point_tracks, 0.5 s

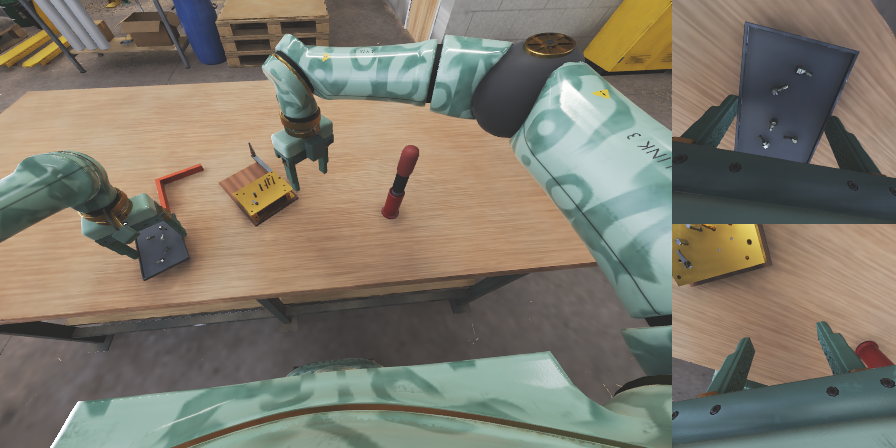R -60 -109 508, 1 55 84, 74 -57 36, 70. L -415 42 521, 0 54 84, -84 46 -30, 96. Base. Camera 508, 0 -54 -84
0: (301.5, 127.0, 0.408)
1: (292.5, 185.0, 0.492)
2: (323.5, 165.6, 0.524)
10: (113.8, 210.7, 0.420)
11: (129.2, 253.5, 0.504)
12: (182.5, 229.2, 0.538)
base: (0.000, 0.000, 0.000)

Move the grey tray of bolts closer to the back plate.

0: (301.6, 127.0, 0.407)
1: (292.6, 185.0, 0.491)
2: (323.6, 165.6, 0.524)
10: (126.4, 219.0, 0.435)
11: (141.7, 256.0, 0.524)
12: (188.9, 238.3, 0.549)
